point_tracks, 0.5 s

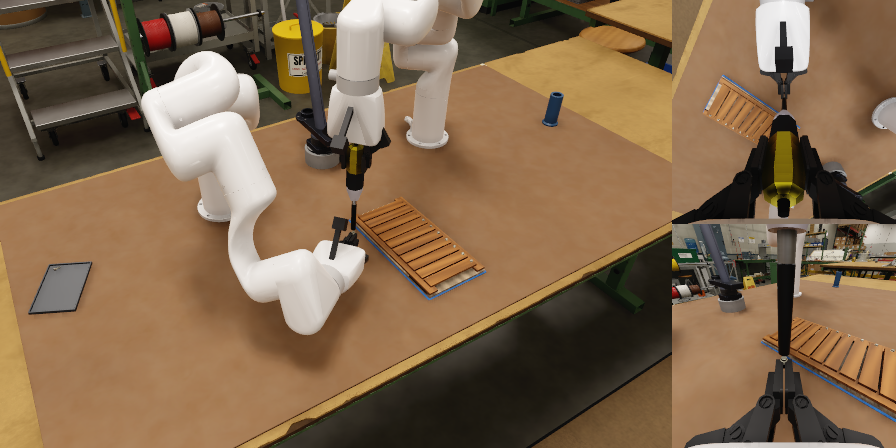R 30 42 1229, 33 -45 83, 94 20 -26, 2. L 38 -130 1110, 0 76 64, -94 -23 27, 33. Camera 900, -1 -77 -64
0: (330.4, 271.9, 1.129)
1: (344.1, 241.6, 1.231)
2: (353.8, 243.8, 1.226)
10: (356.3, 100.5, 1.033)
11: (341.8, 153.6, 1.117)
12: (367.7, 158.9, 1.103)

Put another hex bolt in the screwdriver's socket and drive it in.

0: (330.1, 269.3, 1.121)
1: (344.3, 239.2, 1.223)
2: (353.2, 241.2, 1.218)
10: (356.4, 100.0, 1.032)
11: (349.9, 154.8, 1.112)
12: (359.6, 156.8, 1.107)
